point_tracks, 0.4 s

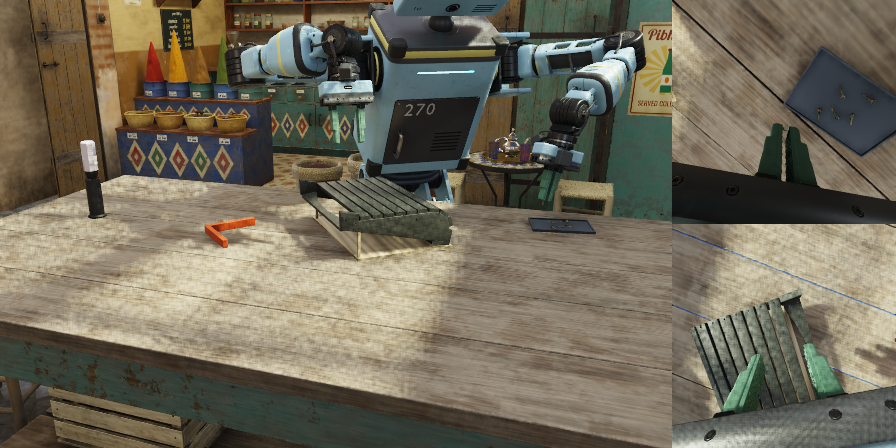R 28 -190 1338, 7 100 6, -97 9 -24, 44. L 514 -69 1483, -24 97 11, 96 21 19, 6. Base. Camera 498, -1 -95 -32
0: (343.9, 82.0, 1.330)
1: (361.7, 136.2, 1.345)
2: (333.6, 137.7, 1.330)
10: (558.3, 147.0, 1.470)
11: (549.4, 196.1, 1.486)
12: (539.9, 193.7, 1.481)
base: (0.000, 0.000, 0.000)

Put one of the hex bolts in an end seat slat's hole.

0: (343.8, 82.1, 1.330)
1: (361.7, 136.2, 1.345)
2: (333.6, 137.7, 1.330)
10: (563.4, 143.9, 1.423)
11: (549.0, 192.0, 1.467)
12: (542.2, 190.9, 1.460)
